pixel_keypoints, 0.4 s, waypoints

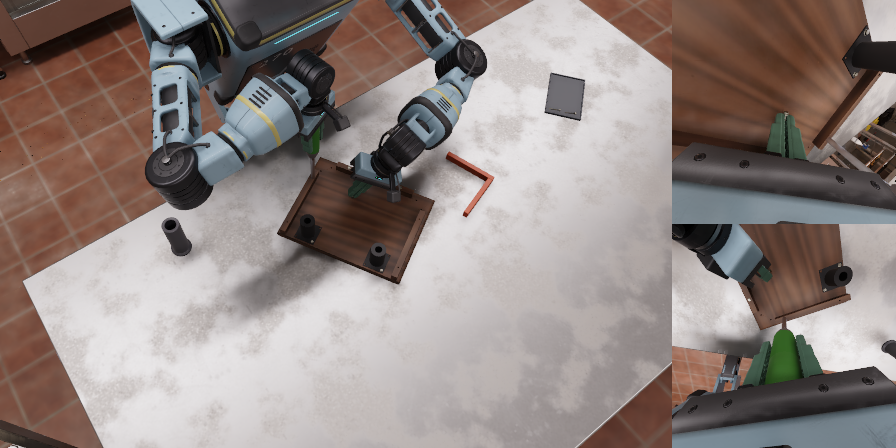R -51 -184 1257, -1 48 88, -50 76 -42, 33. L 44 -78 1380, -49 43 76, -87 -24 -43, 2. Base. Camera 1961, 1 -48 -88

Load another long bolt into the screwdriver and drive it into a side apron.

R486327495485372491480382502 L543420513515456514520457512 B500500500
